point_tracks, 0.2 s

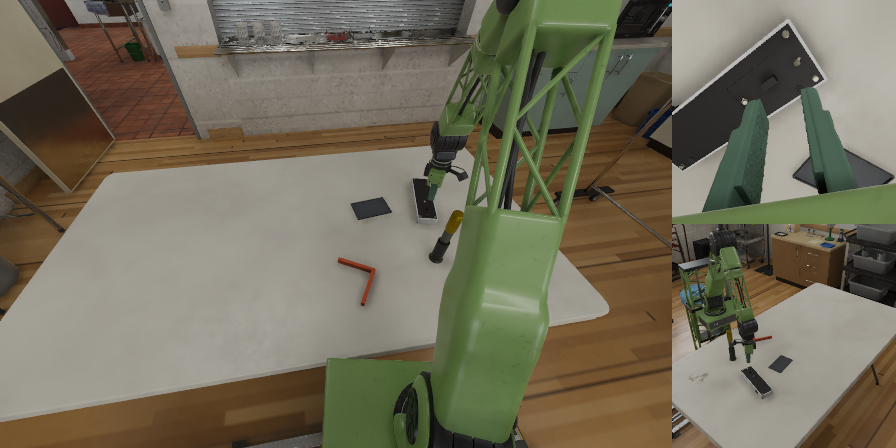R 357 -100 943, 6 69 72, -46 66 -59, 27. Base. Head 2 48. Camera 747, 0 -67 -74
0: (438.1, 168.9, 0.857)
1: (432.2, 192.4, 0.957)
2: (429.2, 199.9, 0.929)
base: (0.000, 0.000, 0.000)
head: (0.034, 0.836)

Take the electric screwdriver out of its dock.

0: (444.8, 168.2, 0.805)
1: (434.8, 191.9, 0.911)
2: (435.0, 202.0, 0.874)
